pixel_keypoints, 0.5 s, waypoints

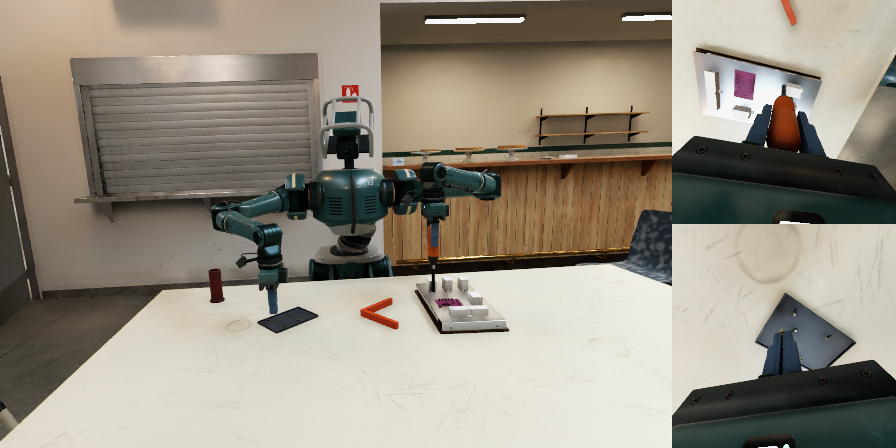R -174 236 1084, 5 98 18, 1 -18 98, 2. L 294 53 1186, 4 98 19, -1 -19 98, 34. Base. Camera 467, -4 -98 -18

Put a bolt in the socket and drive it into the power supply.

R447541539461598544459597535 L595465501594522486596525514 B500500500
